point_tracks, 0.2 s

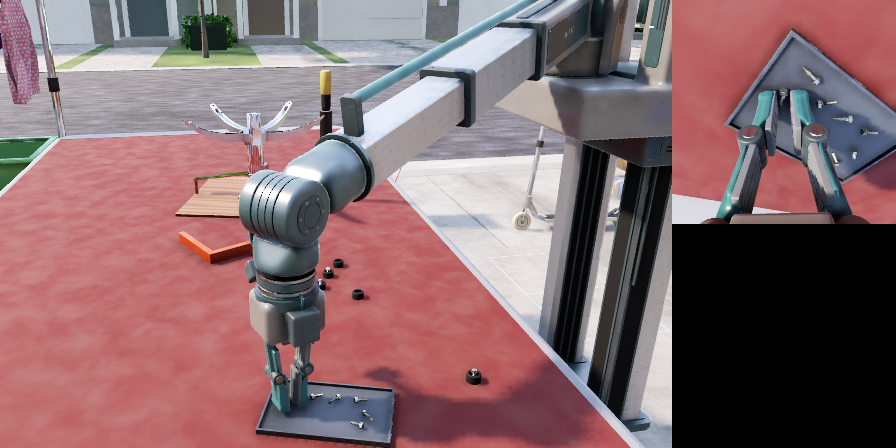R -53 196 695, 0 93 36, 86 -18 47, 10. Base. Camera 456, 0 -93 -36
0: (286.2, 300.3, 0.652)
1: (277.0, 396.2, 0.688)
2: (300.5, 388.1, 0.702)
base: (0.000, 0.000, 0.000)

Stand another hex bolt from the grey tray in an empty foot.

0: (285.4, 303.6, 0.653)
1: (276.3, 399.1, 0.690)
2: (299.7, 390.9, 0.704)
